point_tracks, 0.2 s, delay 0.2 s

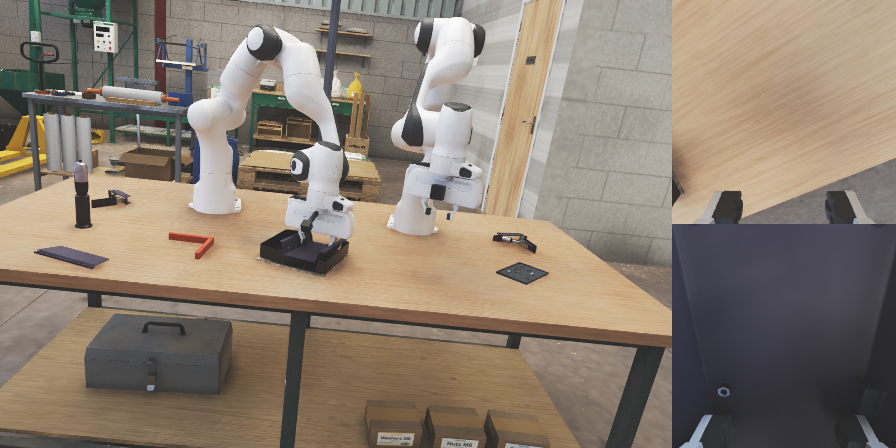R -56 56 1418, -14 97 21, -93 -20 31, 62. L 276 -30 1329, -11 95 30, 86 24 -46, 50. Camera 527, 10 -95 -30
0: (321.1, 201.4, 1.393)
1: (328.8, 245.5, 1.406)
2: (302.5, 239.4, 1.431)
10: (445.7, 167.7, 1.293)
11: (450.6, 214.7, 1.313)
12: (425.6, 208.7, 1.345)

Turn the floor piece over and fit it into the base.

0: (321.4, 203.8, 1.398)
1: (330.9, 248.2, 1.407)
2: (300.8, 241.3, 1.436)
10: (445.7, 167.7, 1.293)
11: (450.6, 214.7, 1.312)
12: (425.7, 208.7, 1.344)
